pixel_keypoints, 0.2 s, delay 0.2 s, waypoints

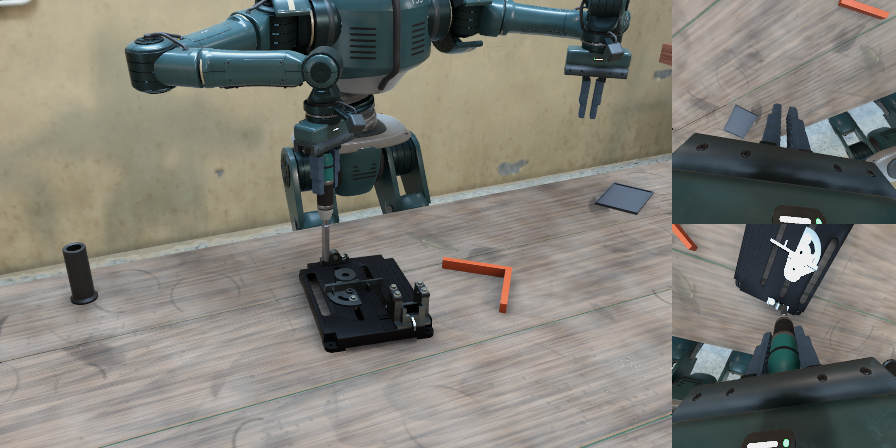R -19 -72 1161, 1 89 45, -61 36 -71, 30. L 493 -220 1263, 0 89 46, -95 -14 27, 9. Base. Camera 655, 0 -89 -45

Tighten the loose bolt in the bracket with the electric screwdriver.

R492316489497411480490417498 L760238500739329500759331499 B500500500
